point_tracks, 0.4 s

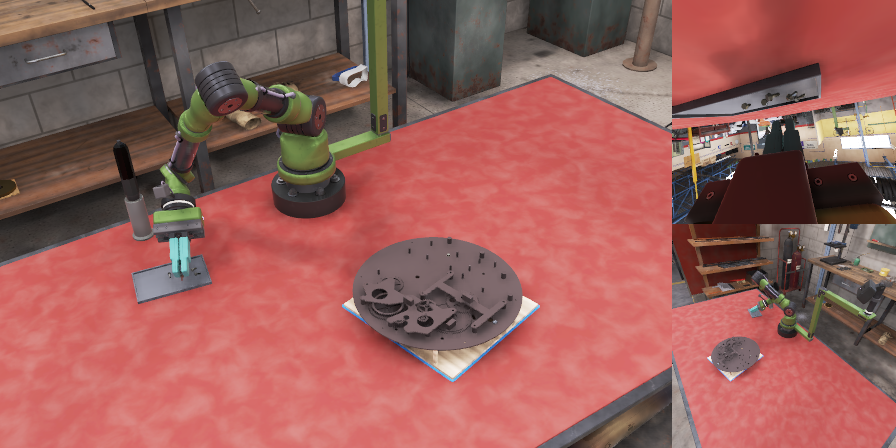R -305 89 1389, 13 89 -43, 99 -11 6, 6. Camera 917, -6 -80 -59
0: (177.9, 213.8, 1.441)
1: (173.1, 268.8, 1.388)
2: (186.4, 267.2, 1.390)

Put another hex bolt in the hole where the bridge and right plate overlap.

0: (187.7, 199.0, 1.394)
1: (202.7, 252.3, 1.345)
2: (212.9, 249.1, 1.352)
